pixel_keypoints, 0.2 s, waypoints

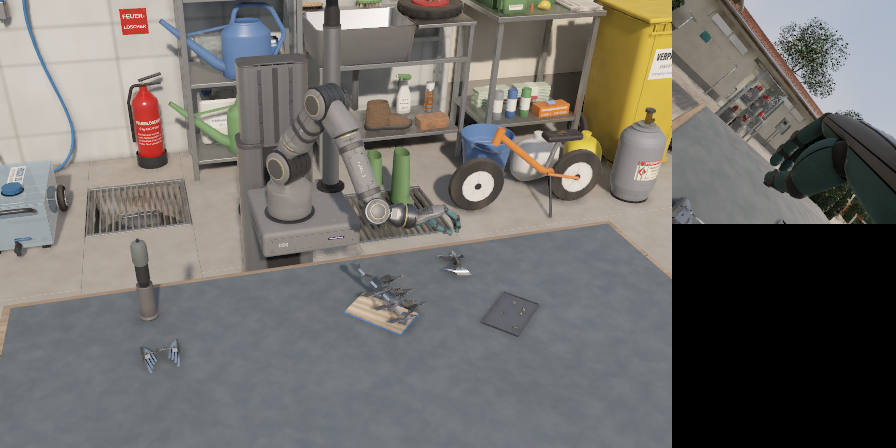R 305 15 1850, 67 62 41, 74 -60 -32, 7, tips 13 30 105, 17 49 106, 3 49 105. Base. Camera 1843, 1 -86 -52

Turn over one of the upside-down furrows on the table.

R587464500611510500617503501t500500500i500500500m500500500 B500489500
